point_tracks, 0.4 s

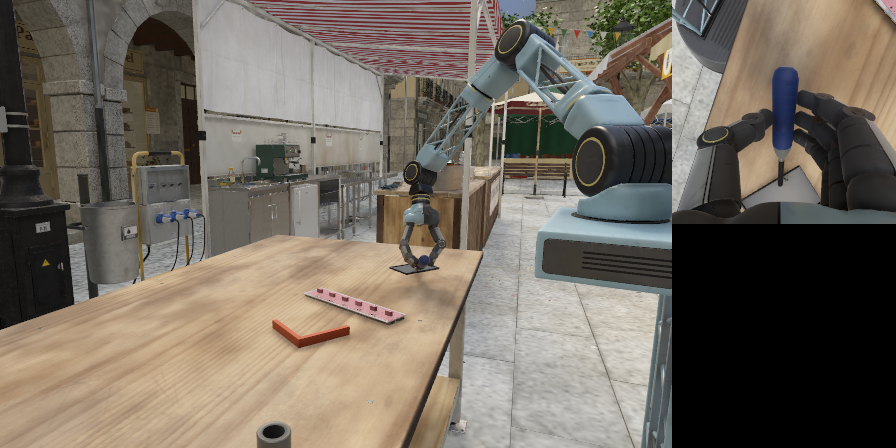R 266 110 1392, -2 97 -24, -100 -1 8, 25, tips 0 -26 175, 30 23 178, 0 23 177, -30 23 177. Base. Camera 1177, 0 -99 -16
0: (420.2, 221.0, 1.421)
1: (428.4, 258.7, 1.390)
2: (413.6, 258.5, 1.394)
3: (0.000, -0.026, 0.175)
4: (0.030, 0.023, 0.178)
5: (0.000, 0.023, 0.177)
6: (-0.030, 0.023, 0.177)
base: (0.000, 0.000, 0.000)

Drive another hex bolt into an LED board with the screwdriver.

0: (420.0, 221.4, 1.431)
1: (425.7, 258.8, 1.402)
2: (415.9, 258.7, 1.404)
3: (0.000, -0.002, 0.166)
4: (0.030, 0.009, 0.173)
5: (0.000, 0.010, 0.173)
6: (-0.030, 0.009, 0.172)
